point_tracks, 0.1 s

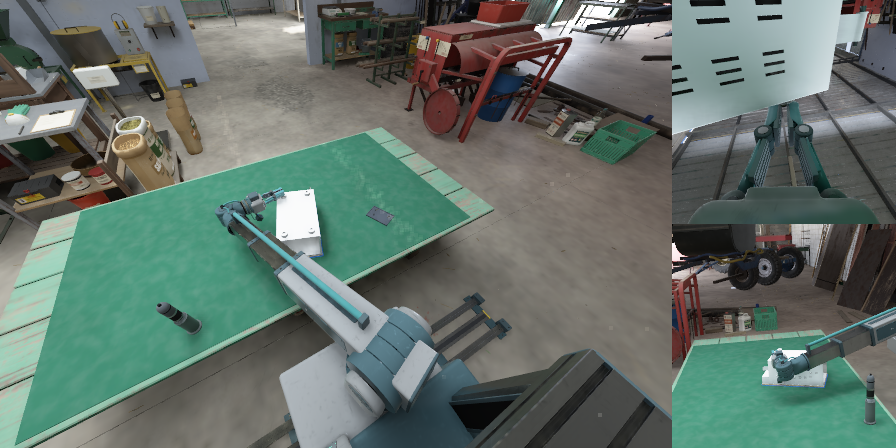R -239 -135 959, 83 -44 34, -56 -64 53, 6. Base. Head -28 50. Camera 806, 0 -65 -76
0: (252.4, 203.0, 0.918)
1: (280.5, 193.2, 0.953)
2: (277.9, 189.8, 0.966)
base: (0.000, 0.000, 0.000)
head: (-0.493, 0.865)

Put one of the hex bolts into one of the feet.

0: (252.6, 203.6, 0.921)
1: (280.3, 193.4, 0.957)
2: (278.3, 190.7, 0.967)
